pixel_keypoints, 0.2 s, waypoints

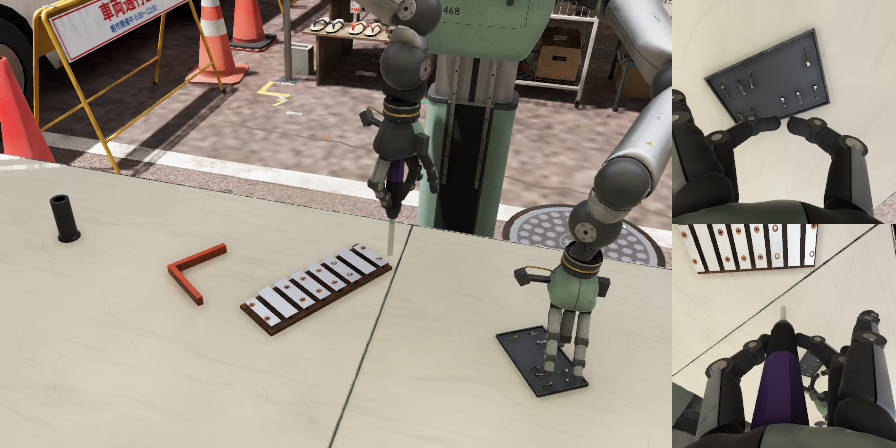R 103 -50 1091, -1 84 55, 74 -36 57, 22, tips 0 -22 144, 23 86 142, 0 18 145, -23 78 145. L 379 190 1087, -7 82 57, 18 -55 82, 6, tips 0 12 129, 23 -102 129, 0 -11 131, -23 -101 131. Base. Camera 808, 1 -83 -56

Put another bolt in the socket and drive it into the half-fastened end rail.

R563361500552459504563451496t500523490i500502498m500465480r500500500 L735583500715652502717671498t500500500m500500500r500498499 B500500500
